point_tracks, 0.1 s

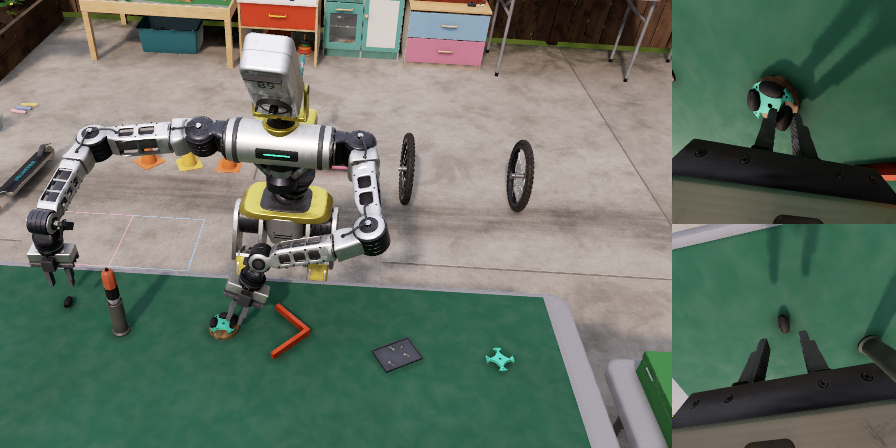R -747 157 1672, -5 78 62, 100 2 5, 42. L -273 254 1659, -39 80 45, 92 35 17, 20. Base. Camera 1286, 5 -78 -62
0: (50.2, 247.5, 1.597)
1: (49.3, 280.5, 1.671)
2: (72.4, 280.9, 1.674)
10: (248.6, 283.1, 1.605)
11: (241.1, 319.3, 1.663)
12: (227.0, 314.3, 1.656)
base: (0.000, 0.000, 0.000)

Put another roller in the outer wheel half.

0: (50.2, 247.5, 1.597)
1: (49.4, 280.5, 1.671)
2: (72.4, 280.9, 1.674)
10: (248.7, 283.8, 1.606)
11: (240.3, 319.6, 1.663)
12: (227.9, 315.3, 1.657)
